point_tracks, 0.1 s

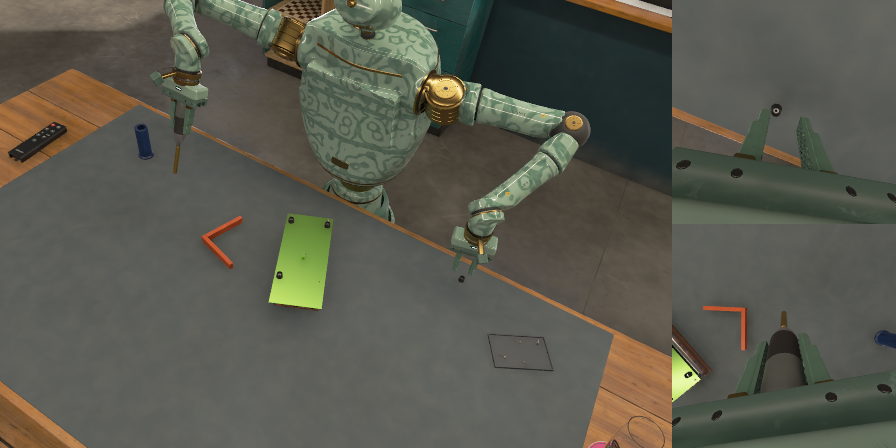R -403 -253 1429, -25 84 49, -85 -43 31, 33. L 342 117 1479, -10 69 71, -95 -27 13, 32. Base. Camera 1930, 9 -69 -71
0: (184.9, 80.8, 1.371)
1: (187.5, 129.2, 1.421)
2: (171.9, 121.6, 1.438)
10: (475.0, 236.3, 1.394)
11: (452.9, 263.9, 1.483)
12: (472.1, 269.3, 1.476)
base: (0.000, 0.000, 0.000)

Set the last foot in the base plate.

0: (184.8, 80.3, 1.369)
1: (185.9, 128.1, 1.421)
2: (173.2, 121.8, 1.435)
10: (476.8, 238.7, 1.412)
11: (454.9, 265.8, 1.501)
12: (473.8, 271.1, 1.494)
